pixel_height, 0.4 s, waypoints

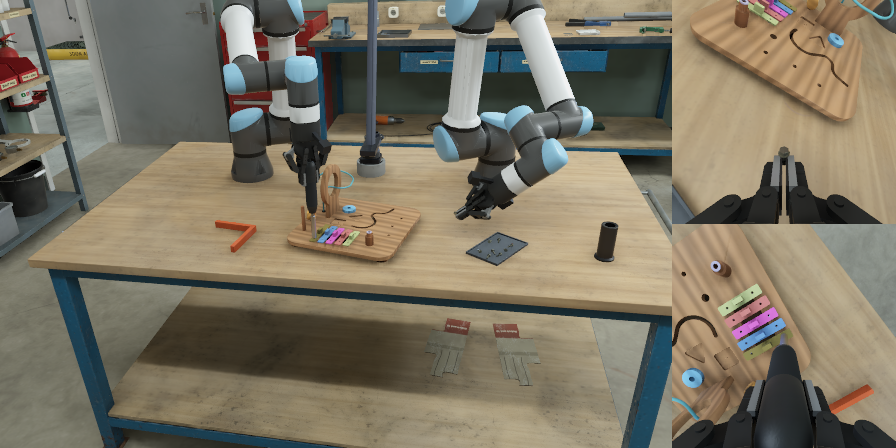R -99 584 1424, 0 100 0, -81 0 -58, 30. L 311 715 1433, -69 66 28, 4 -36 93, 3. Camera 796, -2 46 89, 100 5 0

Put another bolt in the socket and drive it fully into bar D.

R308175209500500500490 L445207090483521551497
